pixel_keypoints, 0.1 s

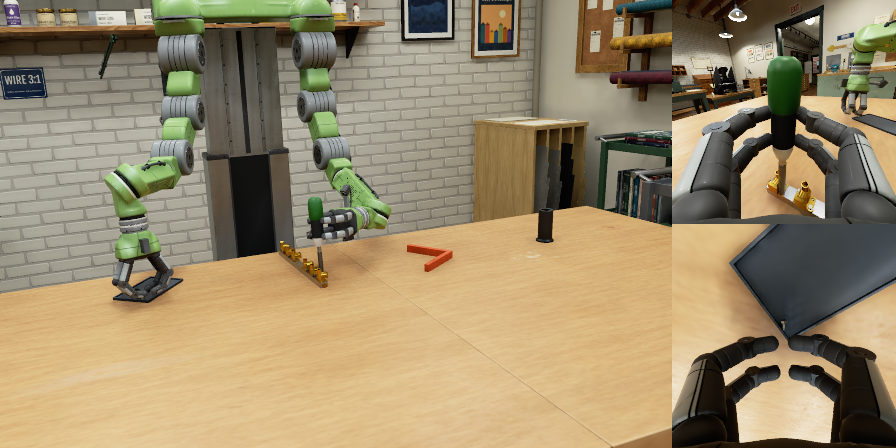R -425 161 1311, 12 98 16, 75 -20 63, 9, tips 18 -12 131, 18 12 131, -18 12 130, -18 -12 131. L -42 10 1383, -58 14 -80, -81 0 59, 22, tips 18 18 145, 18 -20 145, -18 -20 146, -18 18 146. Base. Camera 1242, -5 -97 -25

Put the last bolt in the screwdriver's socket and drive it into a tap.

R302528500304609498318603501t500500500i500500500m500500500r500499501 L508499511475506509484504515t501469483i500543473m500546470r500456470 B500500500
